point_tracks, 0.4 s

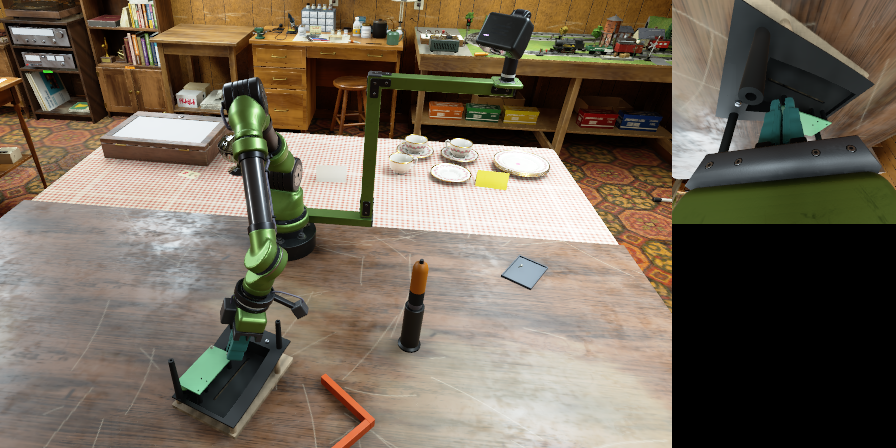R -189 238 885, -33 82 46, 23 54 -81, 7. Camera 1515, 2 -84 -55
0: (250.3, 301.9, 0.830)
1: (233.9, 344.3, 0.896)
2: (234.8, 355.0, 0.874)

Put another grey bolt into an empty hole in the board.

0: (250.4, 303.5, 0.832)
1: (234.0, 345.5, 0.898)
2: (234.9, 356.6, 0.876)
